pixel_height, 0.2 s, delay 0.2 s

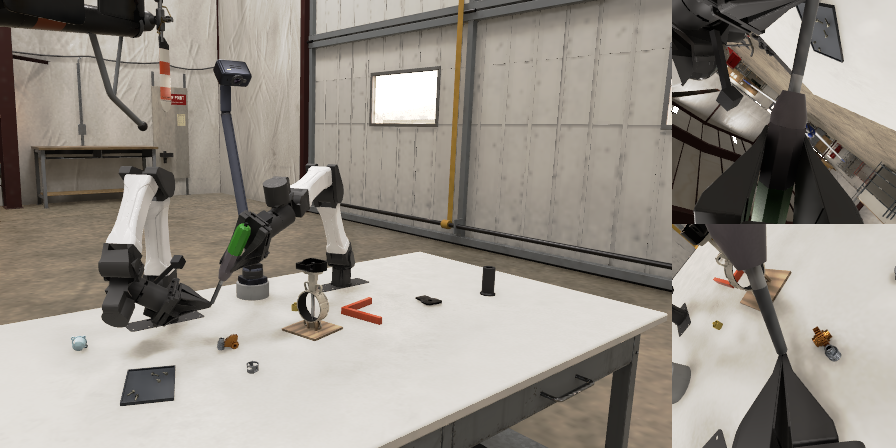R -294 407 1236, 82 50 29, 10 38 -92, 0. L -235 304 1207, -55 33 -77, 79 48 -37, 30. Camera 511, 0 17 99, 100 -2 0

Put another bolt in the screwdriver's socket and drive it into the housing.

R206303104500500500514 L228263207500500500490
